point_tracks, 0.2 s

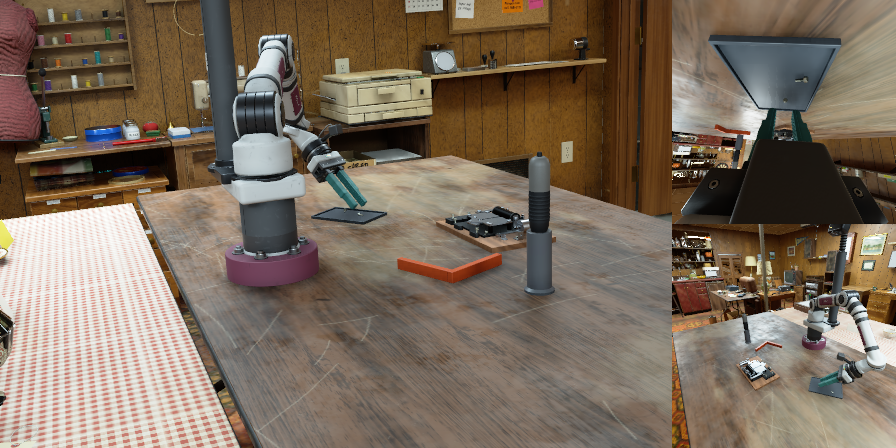R 48 -51 1854, 59 74 -31, 66 -23 71, 22. Camera 450, -7 -97 -25
0: (325.0, 163.0, 1.892)
1: (349.8, 202.8, 1.839)
2: (361.7, 198.9, 1.869)

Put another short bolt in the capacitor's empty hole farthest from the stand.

0: (321.1, 168.7, 1.904)
1: (349.4, 202.7, 1.841)
2: (361.2, 198.7, 1.871)
